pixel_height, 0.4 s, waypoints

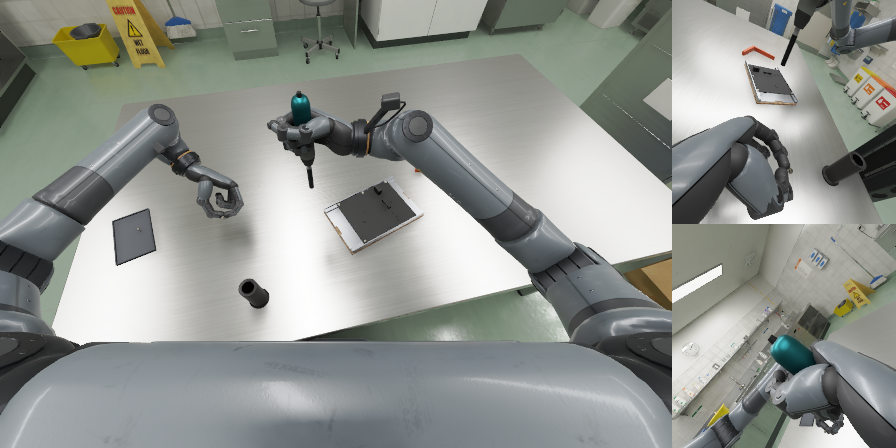R -103 293 324, -80 -1 -60, -60 -1 80, 0, tips 38 59 105, 24 38 69, 6 37 69, -13 33 63. L -262 510 309, 13 55 -82, -90 -28 -33, 0, tips 17 -41 107, 24 -52 109, 6 -44 66, -13 -42 58. Base. Head 0 60. Camera 614, 0 87 50, 100 0 0

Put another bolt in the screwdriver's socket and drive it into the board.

R265146321501498499500t499503499i500509487m501508490r500509493 L245214112480481497500t501498499i500504497m500500500r500500500 B500500500 E499500
